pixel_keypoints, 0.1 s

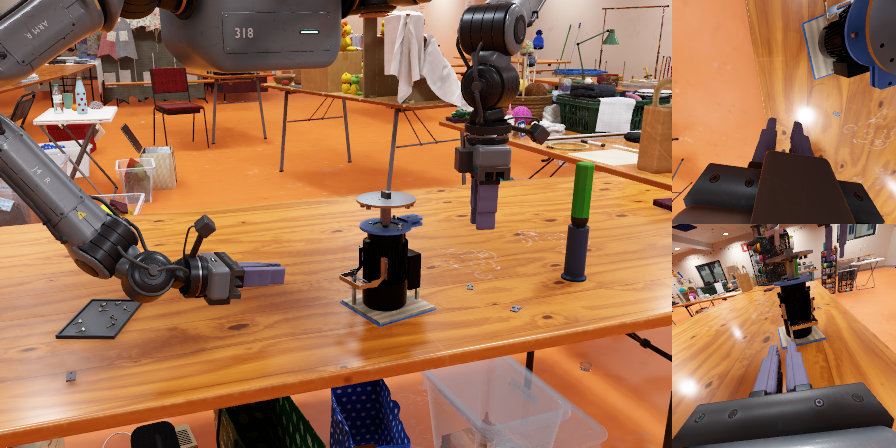R -102 82 1086, 88 1 47, 45 25 -86, 12. L 232 -8 1030, 1 96 29, -6 -29 96, 22. Base. Camera 1236, -1 -96 -29

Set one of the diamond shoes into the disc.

R369575500435568500442577500 L658393507648498507659510508 B500500500
